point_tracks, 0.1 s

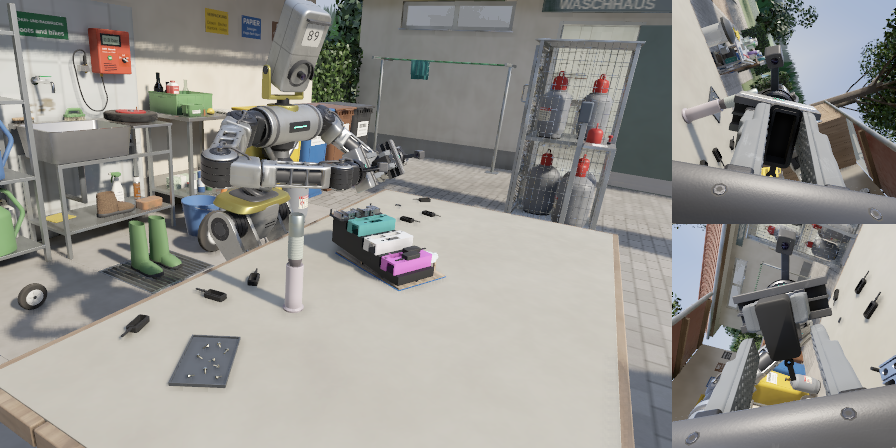R 113 -169 1305, 50 -25 83, 39 92 4, 45. L 141 -181 1307, -29 17 -94, -38 -92 -5, 25. Base. Camera 526, 7 -94 -32
0: (355.2, 170.2, 1.206)
1: (370.3, 153.3, 1.304)
2: (378.9, 174.4, 1.307)
10: (391.4, 158.2, 1.420)
11: (381.3, 152.4, 1.306)
12: (387.1, 167.0, 1.308)
base: (0.000, 0.000, 0.000)

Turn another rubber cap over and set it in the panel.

0: (355.2, 170.2, 1.205)
1: (372.9, 159.8, 1.305)
2: (376.2, 167.9, 1.306)
10: (391.3, 158.2, 1.420)
11: (382.9, 156.4, 1.306)
12: (385.5, 162.9, 1.307)
